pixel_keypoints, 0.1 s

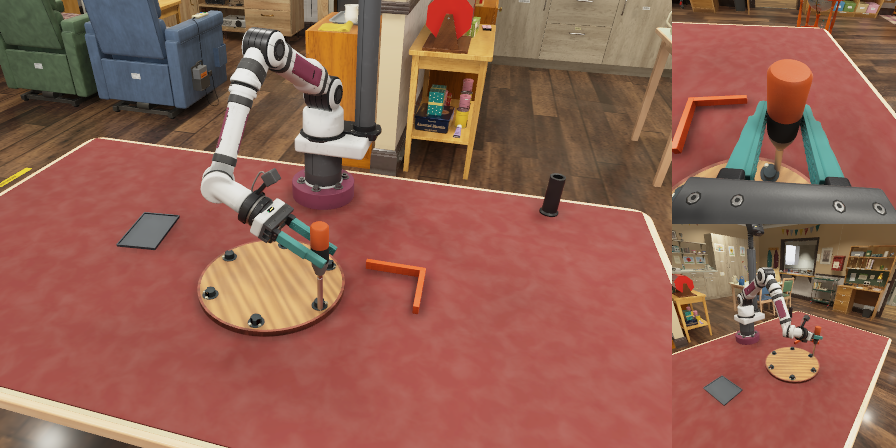R -21 56 970, 83 54 -12, -43 49 -76, 34. Camera 724, 1 -84 -54

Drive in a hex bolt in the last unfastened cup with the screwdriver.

R435494501493537498482556505
